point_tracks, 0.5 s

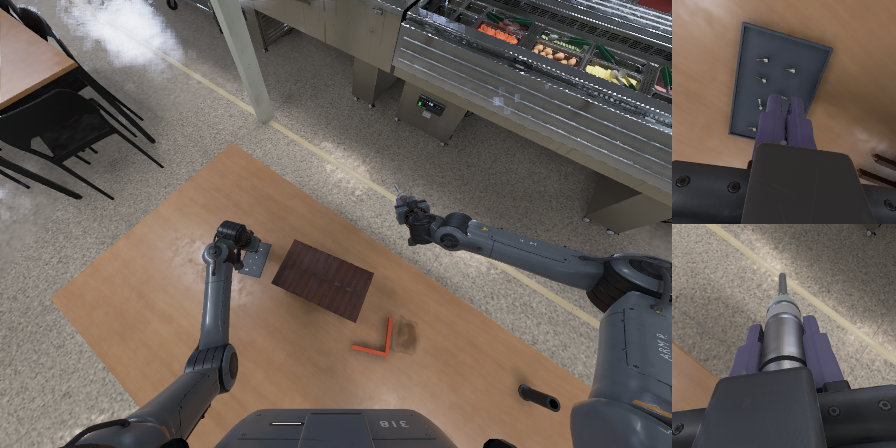R 241 -80 785, 4 -44 90, 97 -21 -15, 34. L -327 99 887, -3 34 94, 99 15 -2, 6. Base. Head 0 68. Camera 936, 0 -37 -93
0: (413.1, 214.2, 0.678)
1: (396.1, 202.0, 0.789)
2: (411.7, 198.5, 0.781)
10: (241.6, 240.0, 0.774)
11: (255.7, 248.6, 0.887)
12: (249.2, 247.6, 0.887)
base: (0.000, 0.000, 0.000)
head: (0.001, 1.186)

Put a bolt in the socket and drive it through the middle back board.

0: (413.0, 214.1, 0.677)
1: (401.0, 200.7, 0.786)
2: (406.7, 199.4, 0.783)
10: (243.2, 241.3, 0.779)
11: (256.6, 250.1, 0.892)
12: (250.7, 246.8, 0.895)
